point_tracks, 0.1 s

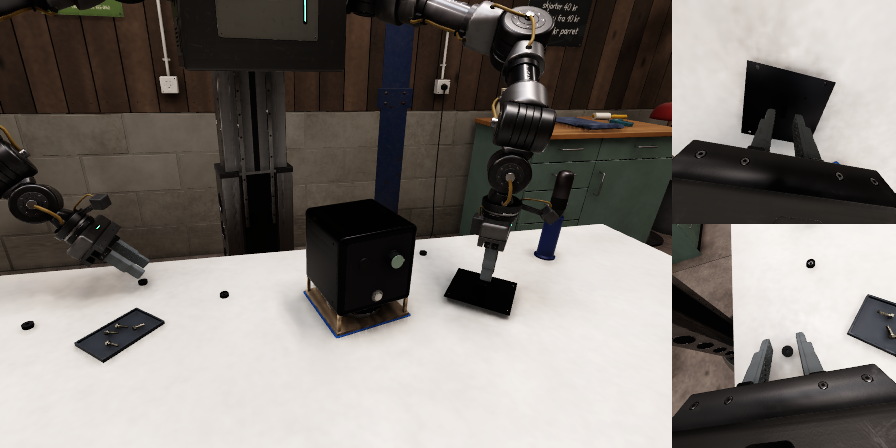R -405 87 793, 68 60 42, 22 39 -90, 34. L 307 94 779, -2 92 40, -49 34 -80, 26. Base. Camera 447, 2 -92 -40
0: (82.6, 231.0, 0.743)
1: (141.4, 259.2, 0.818)
2: (135.0, 272.0, 0.769)
10: (498.2, 214.8, 0.731)
11: (484.9, 274.7, 0.760)
12: (488.7, 264.9, 0.797)
base: (0.000, 0.000, 0.000)

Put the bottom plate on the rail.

0: (84.2, 238.4, 0.750)
1: (142.2, 265.9, 0.824)
2: (136.0, 278.9, 0.776)
10: (494.4, 223.9, 0.741)
11: (481.6, 282.7, 0.770)
12: (485.5, 272.7, 0.807)
